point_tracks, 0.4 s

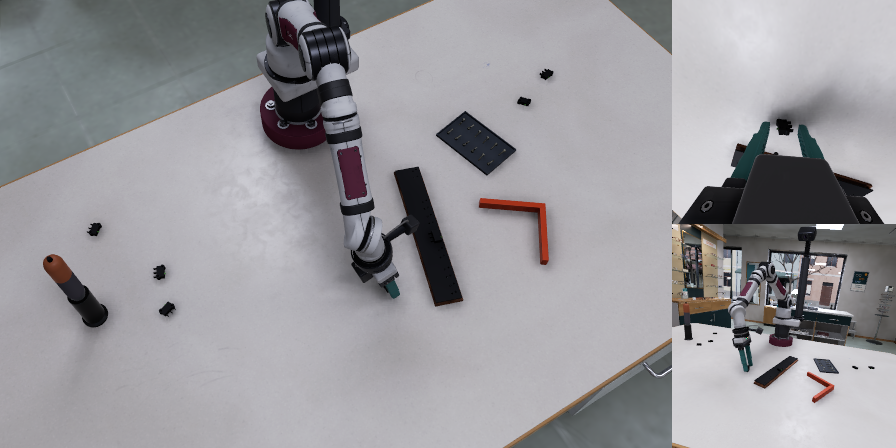R 97 110 1280, 22 39 89, -50 -74 45, 41. Camera 1184, -1 -51 -86
0: (375.2, 259.1, 1.173)
1: (394.7, 293.6, 1.266)
2: (377.5, 268.7, 1.293)

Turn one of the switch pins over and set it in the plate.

0: (400.1, 246.1, 1.182)
1: (397.2, 292.7, 1.267)
2: (379.9, 267.8, 1.294)
